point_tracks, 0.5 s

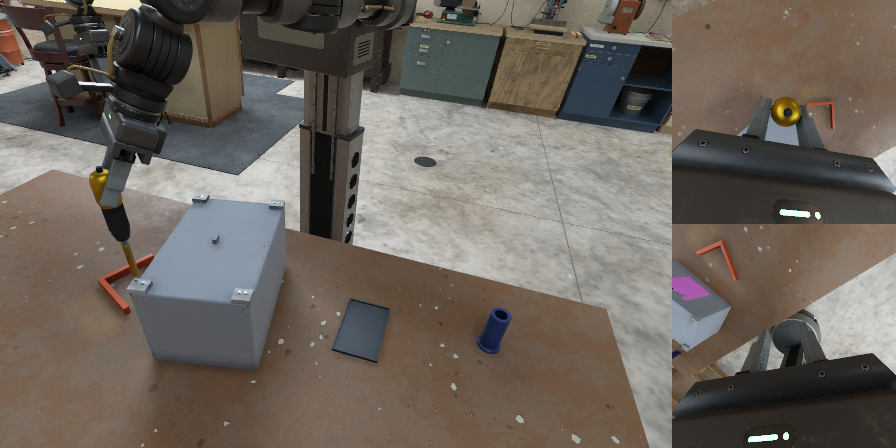R -584 -354 984, 8 91 41, -74 -22 63, 39. L -326 -47 554, -45 84 29, -53 -52 67, 34. Base. Camera 678, 5 -81 -58
0: (89.1, 31.2, 0.935)
1: (109.5, 83.7, 0.966)
2: (100.9, 83.8, 1.003)
10: (132.2, 112.0, 0.519)
11: (104.6, 181.4, 0.572)
12: (109.9, 198.8, 0.536)
base: (0.000, 0.000, 0.000)

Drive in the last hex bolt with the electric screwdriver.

0: (89.3, 31.1, 0.935)
1: (109.7, 83.6, 0.966)
2: (101.0, 83.6, 1.003)
10: (131.9, 114.6, 0.518)
11: (105.6, 189.2, 0.560)
12: (107.6, 195.7, 0.546)
